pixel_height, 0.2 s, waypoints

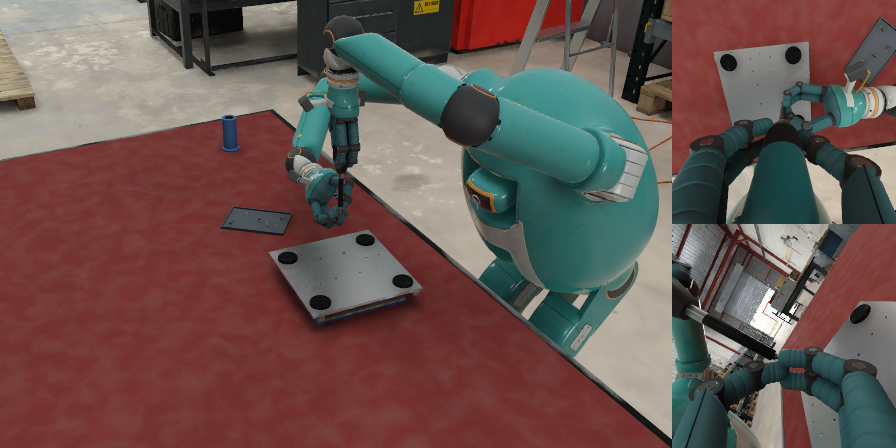R 30 763 1309, 40 0 -92, -51 83 -22, 0, tips 0 -4 129, 12 3 130, -12 3 130. L 24 639 1311, 0 100 0, -28 0 96, 22, tips 0 20 145, 12 -19 146, -12 -19 146. Base. Camera 913, 1 52 86, 100 -2 0

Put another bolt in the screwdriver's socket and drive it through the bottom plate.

R342211150t500504498i500497498m500496498 L340155274500545500485t500467482i500524490m500527488 B500500500
